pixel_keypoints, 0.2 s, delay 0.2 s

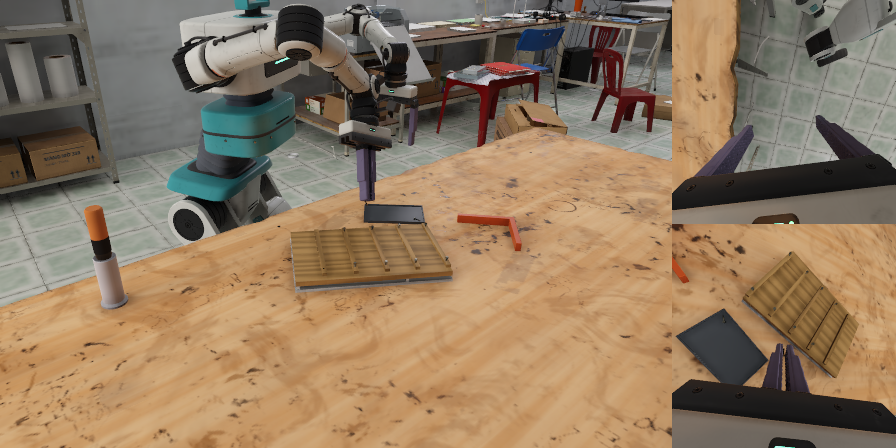R 73 -66 1231, 2 99 -10, -77 -5 -64, 6. L 181 -272 1671, 1 89 46, -84 -24 49, 116. Base. Camera 580, 0 -89 -45

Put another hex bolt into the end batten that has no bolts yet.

R530395416520477432516476431 L557314500537365500575376500 B500500500
